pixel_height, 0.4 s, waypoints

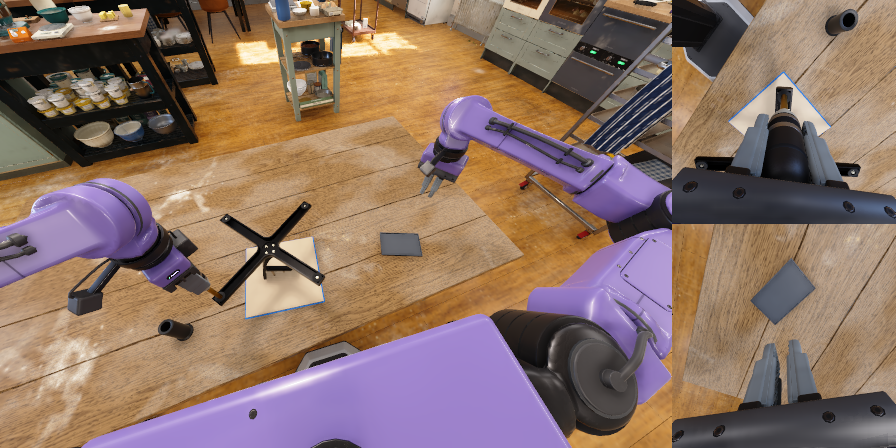R 257 462 427, 0 100 0, -82 -1 57, 13. L -275 419 154, 0 100 1, -77 -1 64, 34. Base. Camera 744, 0 83 56, 100 0 0

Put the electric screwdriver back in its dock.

R427189281 L190277331500500499466 B500500500
